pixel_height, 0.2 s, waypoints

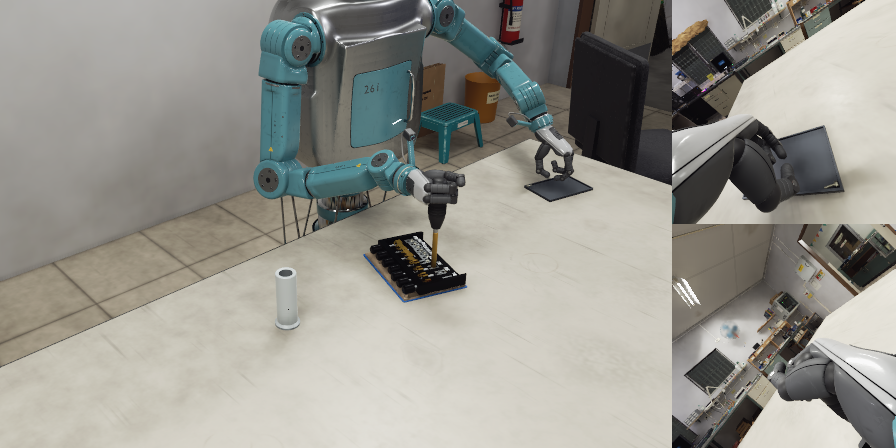R 260 615 1259, 95 -6 -31, -32 -3 -95, 0, tips 36 63 103, 20 35 72, 5 33 71. L 559 803 1703, -8 98 -16, -80 3 60, 3, tips 18 -34 106, 18 -60 108, 7 -43 74. Base. Camera 823, 0 48 88, 100 0 0

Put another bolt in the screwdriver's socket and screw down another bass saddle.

R469192204500500499500t498503499i503510484m500511486 L551179020500500500499t500500500i500500500m500500500
